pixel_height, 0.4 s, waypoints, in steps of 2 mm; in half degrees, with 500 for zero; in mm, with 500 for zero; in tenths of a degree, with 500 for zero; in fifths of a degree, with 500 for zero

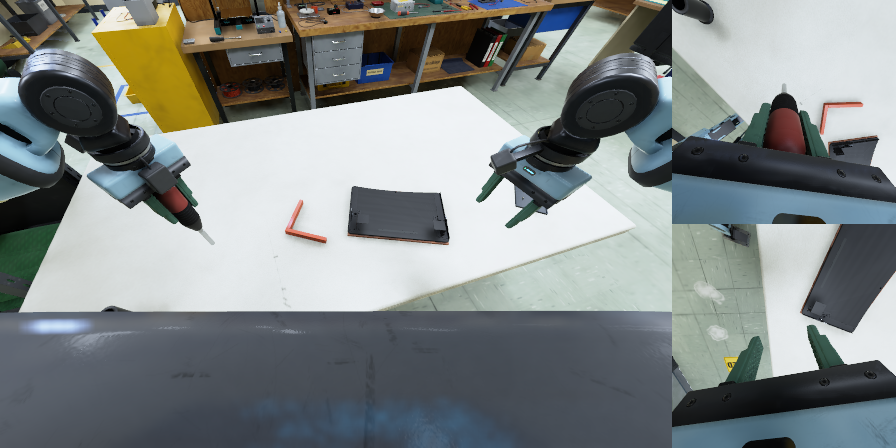R 312 341 266, 0 100 0, -47 0 88, 60. L -295 336 262, 1 100 0, 50 0 86, 36. Base. Head 0 56. Camera 1364, 0 83 56, 100 0 0

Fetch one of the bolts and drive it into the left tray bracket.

R497208512500500500500 L179207514500500500464 B550432499
